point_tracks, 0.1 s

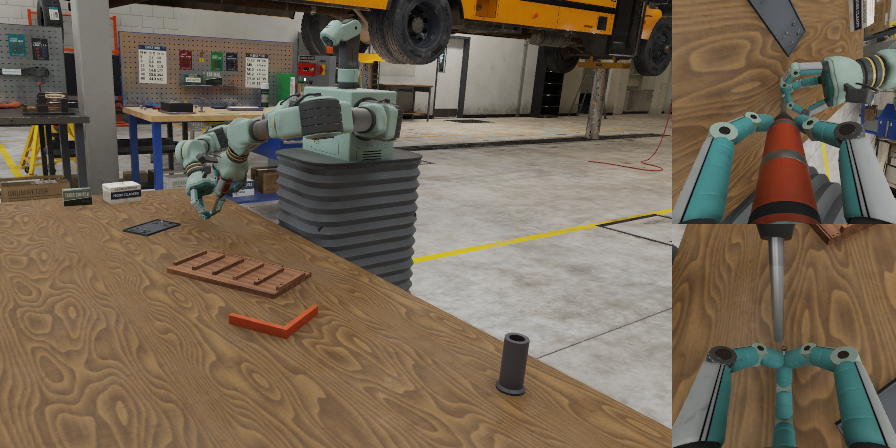R -389 -23 1761, 34 88 -34, -94 33 -9, 0, tips 0 -8 131, 7 4 131, -7 4 130. L -331 -103 1668, -40 56 72, -58 -76 27, 26, tips 0 21 145, 18 -10 145, -18 -11 145. Base. Camera 502, 4 -96 -27
0: (198.8, 182.2, 1.801)
1: (212.1, 214.3, 1.762)
2: (205.9, 216.5, 1.760)
3: (0.000, -0.008, 0.131)
4: (0.007, 0.004, 0.131)
5: (-0.007, 0.004, 0.130)
10: (232.6, 161.4, 1.581)
11: (217.4, 181.9, 1.674)
12: (225.7, 193.7, 1.661)
13: (0.000, 0.021, 0.145)
14: (0.018, -0.010, 0.145)
15: (-0.018, -0.011, 0.145)
base: (0.000, 0.000, 0.000)

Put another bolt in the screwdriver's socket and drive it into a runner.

0: (198.9, 182.2, 1.801)
1: (212.2, 214.3, 1.762)
2: (205.9, 216.5, 1.760)
3: (0.000, -0.007, 0.131)
4: (0.004, 0.002, 0.129)
5: (-0.005, 0.003, 0.129)
10: (230.3, 161.7, 1.582)
11: (216.5, 184.1, 1.673)
12: (222.2, 192.0, 1.665)
13: (-0.001, -0.006, 0.129)
14: (-0.018, 0.009, 0.116)
15: (0.021, 0.007, 0.113)
